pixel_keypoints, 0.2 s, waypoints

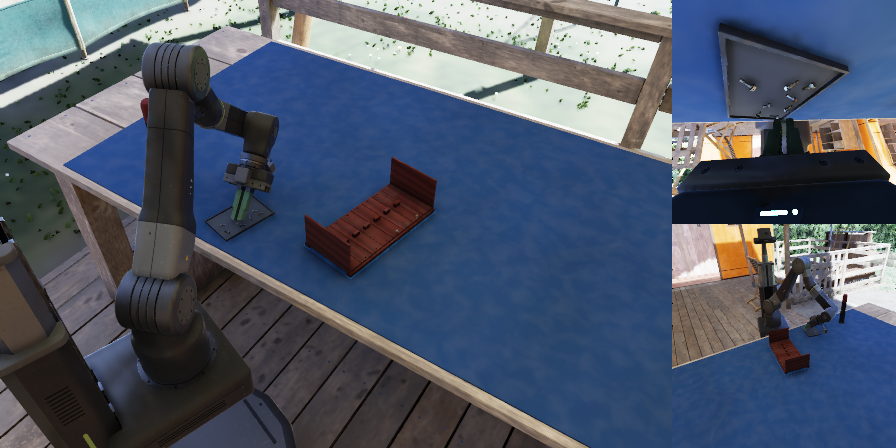R -240 -21 1379, -26 96 -6, 93 23 -28, 6. Base. Camera 958, -2 -73 -68

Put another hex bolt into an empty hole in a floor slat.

R428413475415484487422487489 B500500500
